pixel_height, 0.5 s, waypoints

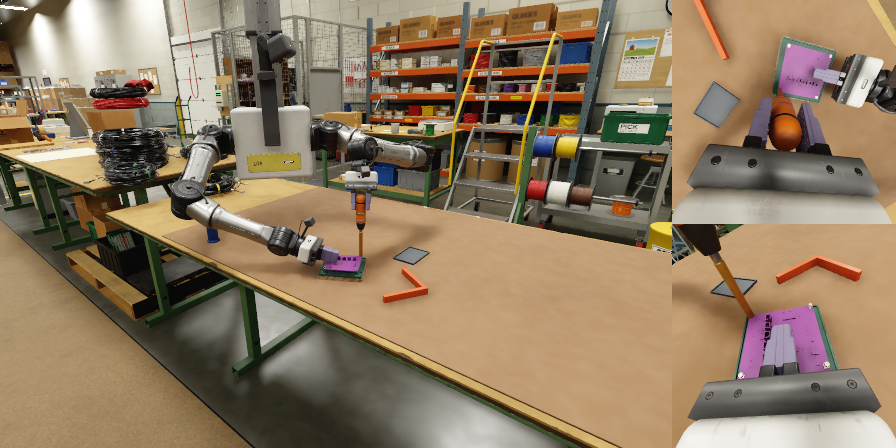R -17 487 1028, 95 24 -19, -19 0 -98, 0. L 68 339 1069, -5 94 -33, -99 0 16, 31. Base. Camera 537, -1 35 94, 100 2 0

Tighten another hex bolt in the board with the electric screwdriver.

R333256047500500501501 L360208190500500500469 B500500500
